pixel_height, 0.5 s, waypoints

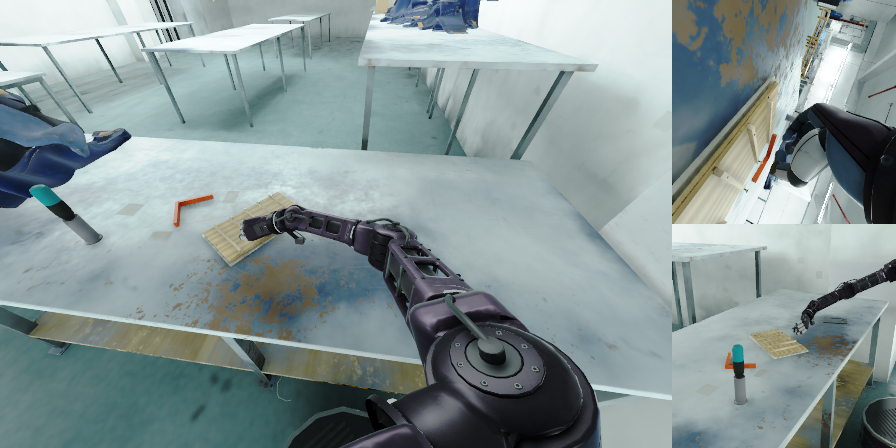R -265 514 502, -54 47 70, -78 2 -62, 6, tips 14 26 90, 15 53 91, 5 37 62, -8 34 55, -18 33 50. Base. Head -34 44. Camera 580, 0 70 71, 100 0 0

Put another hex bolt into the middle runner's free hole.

R250227067500500500499t500500500i500499500m500500499r500500499l500500500 B457448535
